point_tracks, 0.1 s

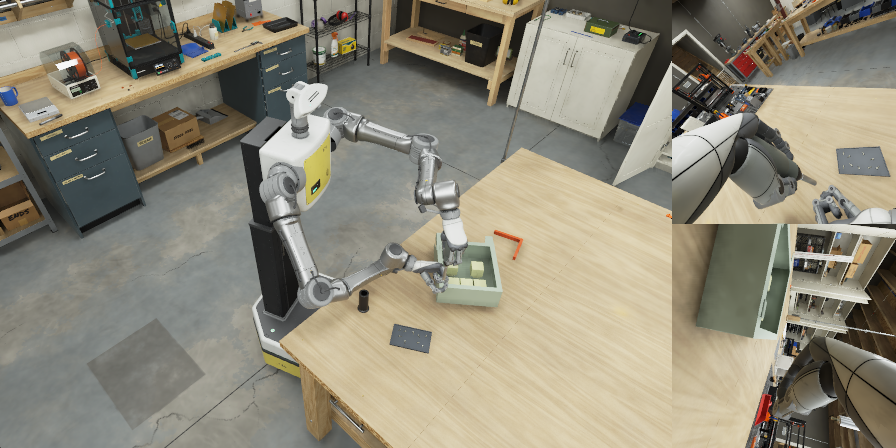R 401 250 1773, 47 84 -26, 87 -41 27, 0, tips 19 46 122, 20 56 123, 7 49 69, -11 46 62. L 386 114 1632, 3 68 73, -30 -69 66, 22, tips 15 -30 133, 27 -68 134, 7 -69 134, -11 -46 61. Base. Camera 1554, -1 -74 -68
0: (425.6, 262.3, 1.804)
1: (440.2, 291.2, 1.770)
2: (444.6, 288.8, 1.776)
3: (0.019, 0.046, 0.122)
4: (0.020, 0.056, 0.123)
5: (0.007, 0.049, 0.069)
6: (-0.011, 0.046, 0.062)
10: (452.6, 233.0, 1.544)
11: (444.6, 251.9, 1.646)
12: (450.2, 260.9, 1.618)
13: (0.015, -0.030, 0.133)
14: (0.027, -0.068, 0.134)
15: (0.007, -0.069, 0.134)
16: (-0.011, -0.046, 0.061)
base: (0.000, 0.000, 0.000)

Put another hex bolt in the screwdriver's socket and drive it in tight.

0: (428.3, 269.6, 1.776)
1: (437.9, 300.9, 1.765)
2: (442.8, 298.9, 1.767)
3: (0.018, 0.042, 0.122)
4: (0.019, 0.059, 0.124)
5: (0.007, 0.048, 0.078)
6: (-0.011, 0.045, 0.068)
10: (457.6, 227.1, 1.537)
11: (450.1, 247.9, 1.634)
12: (453.9, 253.6, 1.616)
13: (0.008, -0.065, 0.118)
14: (0.024, -0.052, 0.128)
15: (0.006, -0.054, 0.127)
base: (0.000, 0.000, 0.001)
